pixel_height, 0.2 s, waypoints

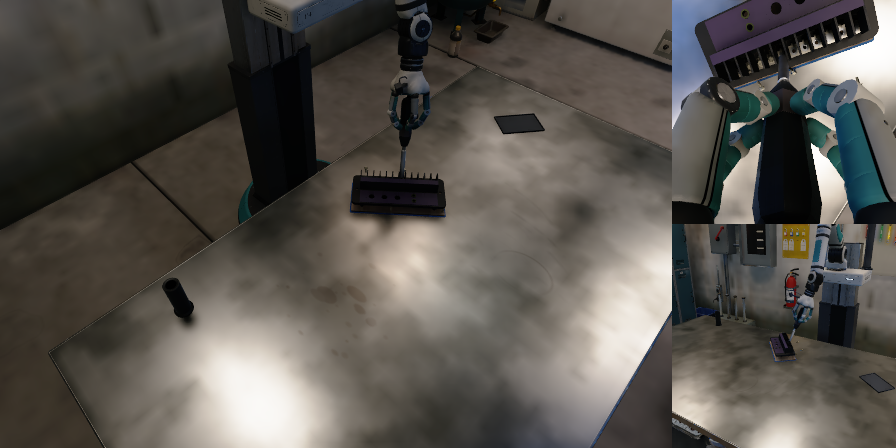R 189 773 1019, -2 93 -36, -19 35 92, 27, tips 0 -20 144, 20 -6 145, 12 18 145, -13 19 145, -20 -6 145. Base. Camera 973, -1 76 65, 100 1 0

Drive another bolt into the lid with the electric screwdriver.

R405125205510500499485t500520488i467522469m475467465r533473466l529507481 B500500500
